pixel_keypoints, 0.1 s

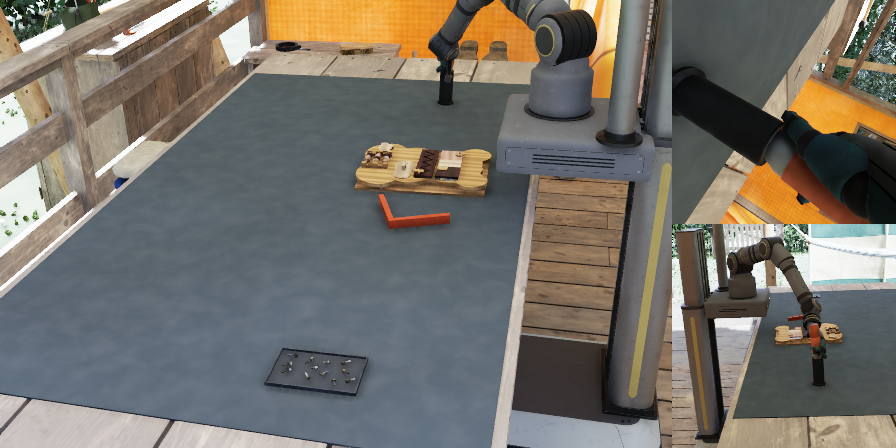R 358 -464 2418, 76 13 64, -59 -30 75, 0, tips 53 82 65, 19 63 87, 4 53 82. Base. Camera 831, -4 -89 -46

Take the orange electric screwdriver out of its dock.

R595242501625259501621257501t502497503i500493494m500496496 B500500500
